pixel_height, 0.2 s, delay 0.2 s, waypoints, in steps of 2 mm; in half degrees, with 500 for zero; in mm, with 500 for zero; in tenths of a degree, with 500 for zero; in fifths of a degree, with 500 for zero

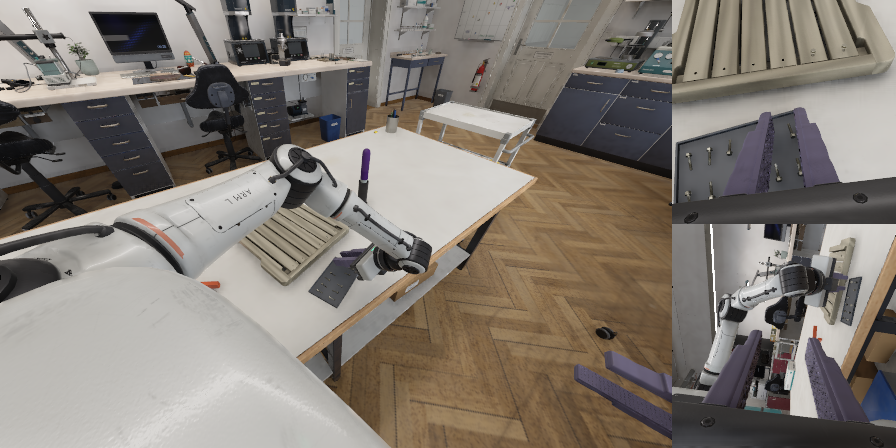R 364 355 91, -78 0 62, 0 100 0, 46. L 16 536 435, -59 64 50, 64 0 76, 22. Base. Head 38 42. Camera 1334, 0 67 74, 100 0 0

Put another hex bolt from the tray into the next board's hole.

R601371490499498500500 L340258399499499500505 B500500500 E501500
